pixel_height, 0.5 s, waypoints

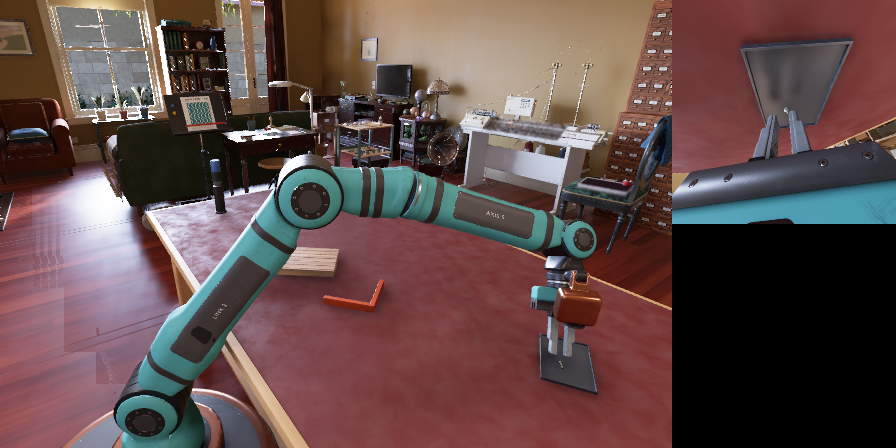R 455 544 643, -12 87 -47, 97 0 -25, 16. Base. Camera 578, 0 38 92, 100 0 0

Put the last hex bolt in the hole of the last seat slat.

R557346033457476506500 B500500500
